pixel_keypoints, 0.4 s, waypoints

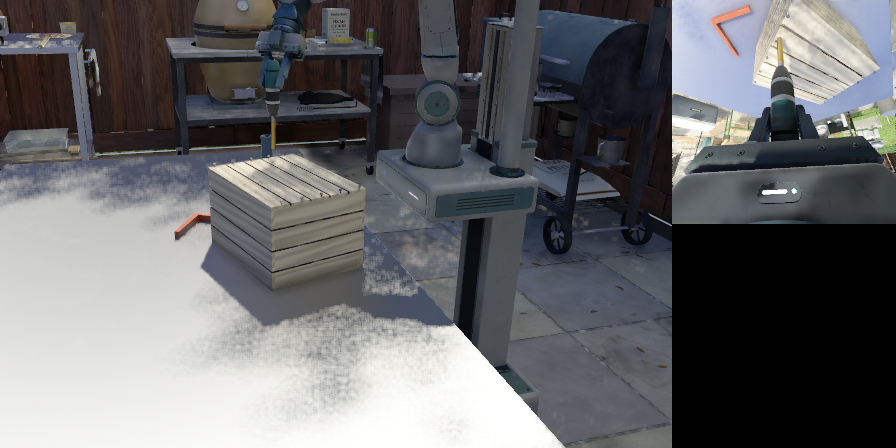R -153 -335 1587, -23 95 -19, 93 16 -34, 34. Base. Camera 662, 2 -93 -37

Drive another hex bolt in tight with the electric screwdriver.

R443226498427293494434294501 B500500500
